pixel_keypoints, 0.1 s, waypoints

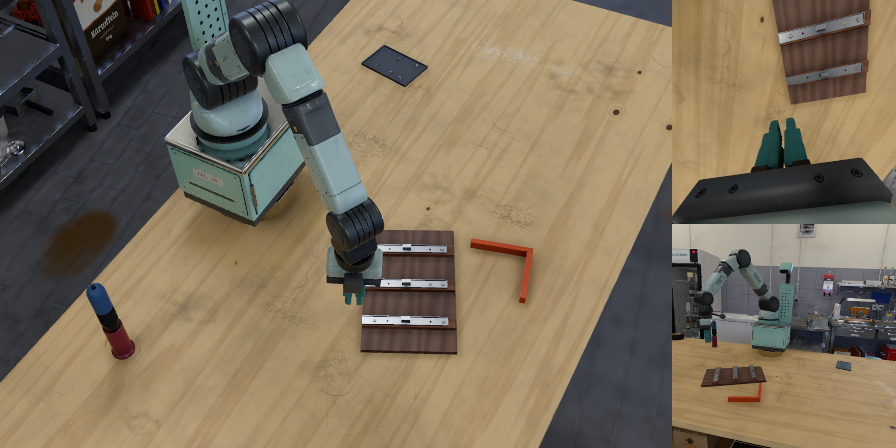R 33 131 1565, 1 59 81, 100 5 -5, 9. Camera 1465, -6 -64 -77

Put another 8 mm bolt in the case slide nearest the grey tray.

R544531515533585514552586514
